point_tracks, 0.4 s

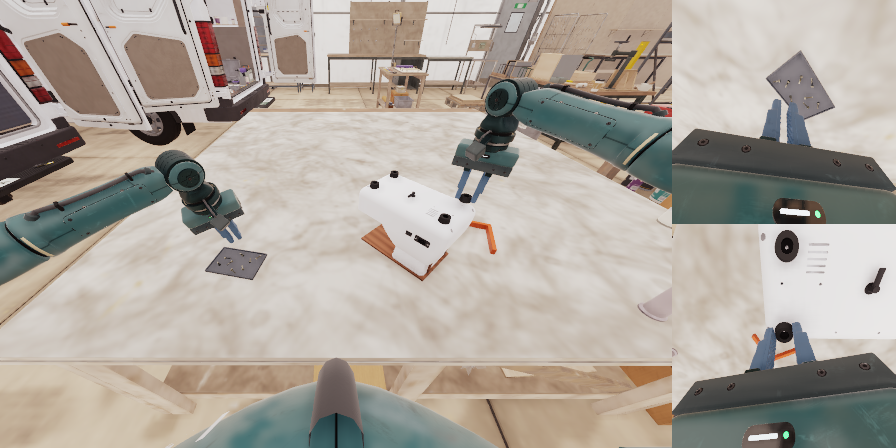R 318 -70 543, 0 76 64, -83 -36 42, 24. L -259 30 568, 9 60 79, -88 43 -22, 10. Base. Head 0 40. Camera 518, 0 -77 -64
0: (488.0, 145.0, 0.466)
1: (476.1, 196.8, 0.534)
2: (456.4, 191.3, 0.552)
10: (206.7, 203.1, 0.472)
11: (226.8, 237.5, 0.564)
12: (238.4, 232.4, 0.571)
base: (0.000, 0.000, 0.000)
head: (0.001, 0.698)

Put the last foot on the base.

0: (488.0, 145.0, 0.466)
1: (470.6, 195.2, 0.539)
2: (461.6, 192.7, 0.547)
10: (215.8, 207.0, 0.517)
11: (225.8, 245.2, 0.590)
12: (237.6, 241.4, 0.601)
